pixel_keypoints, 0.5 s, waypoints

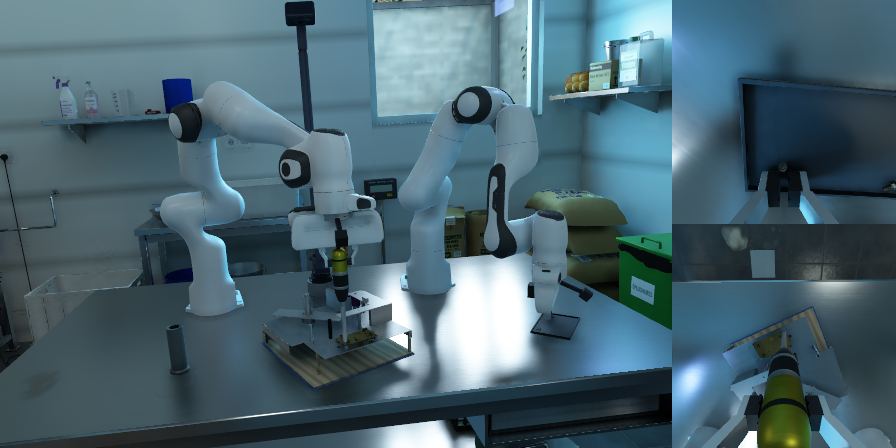R 7 80 1090, 8 98 16, -99 9 -8, 35. L 590 248 1372, 6 98 20, -50 20 -84, 6. Camera 572, -6 -98 -20

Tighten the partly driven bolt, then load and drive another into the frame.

R498471499512551499492553500 L710571500709634503710631498
